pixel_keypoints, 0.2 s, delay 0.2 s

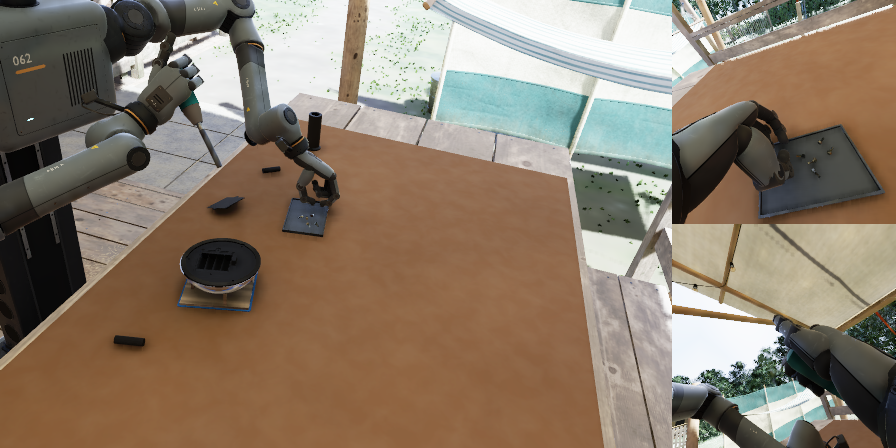R -293 -306 1080, 26 -51 82, 70 -49 -52, 0, tips 71 94 78, 24 40 87, 6 34 80, -12 30 73. L -46 -45 1329, -9 96 28, -99 -5 -15, 1, tips 18 -34 107, 25 -59 109, 6 -44 75, -13 -40 67. Base. Camera 1478, 10 -83 -55

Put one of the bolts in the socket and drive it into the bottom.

R321295499350274500356265500t495502501i500499492m500501492r500500495 L484400499474472499486473500t500499501i500500500m500500500r500500500 B500500500
